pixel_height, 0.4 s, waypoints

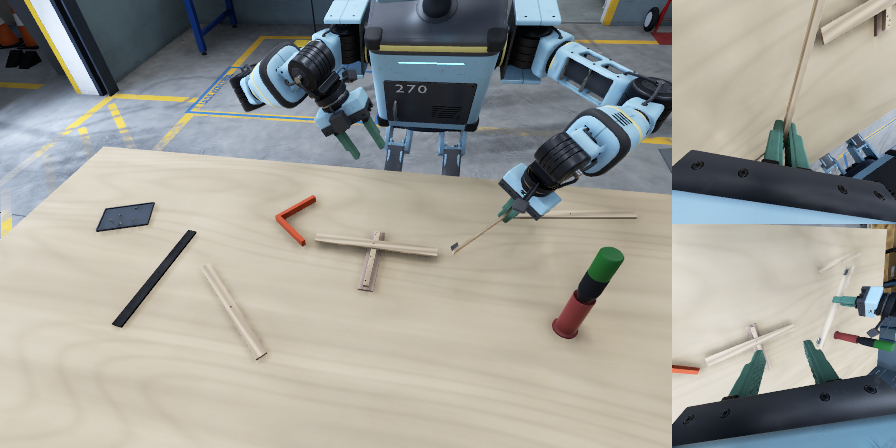R 33 498 733, 50 86 -11, 84 -51 -20, 54. L 346 657 661, -19 95 26, -56 -33 76, 5. Base. Camera 767, -5 70 71, 100 7 0

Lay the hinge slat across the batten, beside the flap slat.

R384175233493501473488 L456193140519457521495 B500500500
